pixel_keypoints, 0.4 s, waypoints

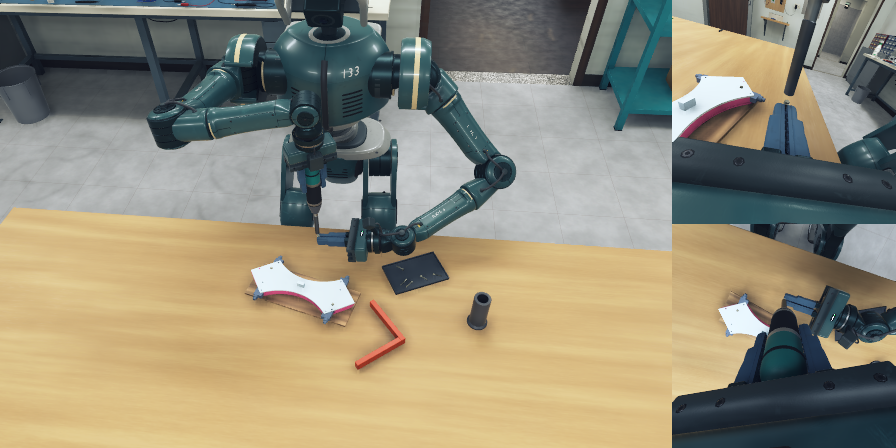R -54 -93 1291, 4 69 73, 93 -29 23, 36. L -36 39 1428, -98 -1 20, 15 -72 68, 2. Base. Camera 1123, -4 -70 -72

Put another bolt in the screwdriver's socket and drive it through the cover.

R472383504467447505485439503 L531522500486519498485524502 B500500500
